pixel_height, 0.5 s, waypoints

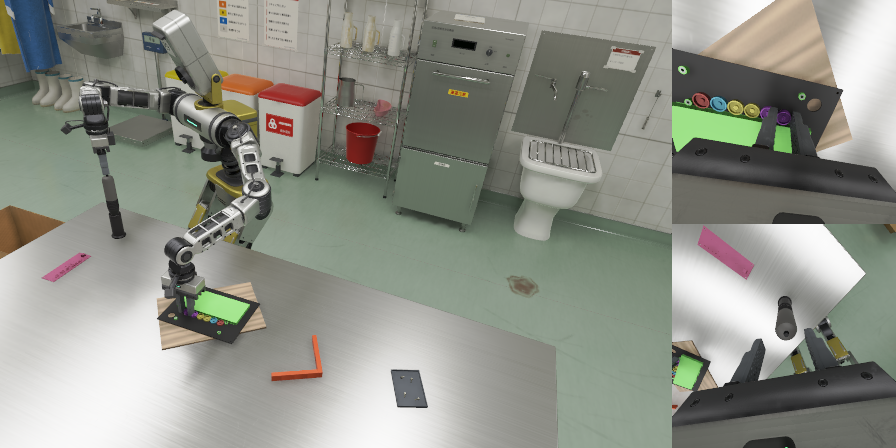R -699 713 1371, 0 100 0, -48 0 88, 56. L -351 957 992, 0 100 0, -95 0 32, 19. Base. Camera 986, 5 53 84, 100 -9 0

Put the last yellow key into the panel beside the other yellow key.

R103166273 L186308029500500500515 B500500500
